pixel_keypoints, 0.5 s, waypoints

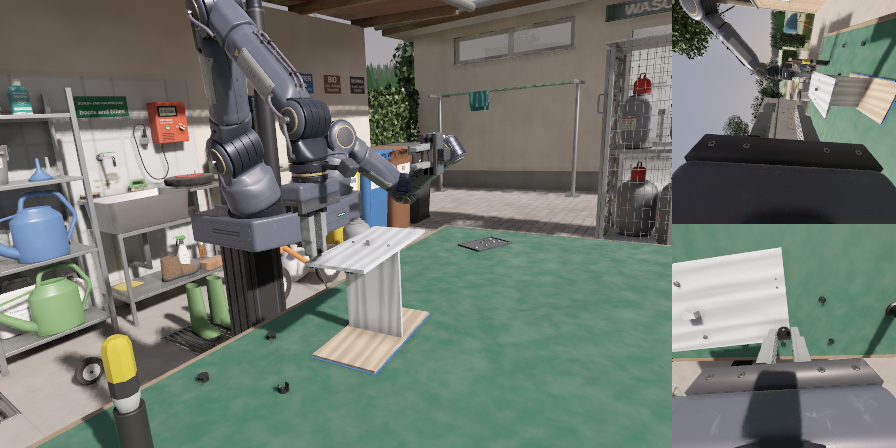R -37 42 781, 7 97 23, -56 23 -80, 19. L 202 -168 1106, -60 22 -77, 7 97 22, 32. Base. Camera 436, -7 -97 -23

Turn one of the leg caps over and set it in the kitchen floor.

R470439509479535500472540519 L598392499578415500578385500 B500499500
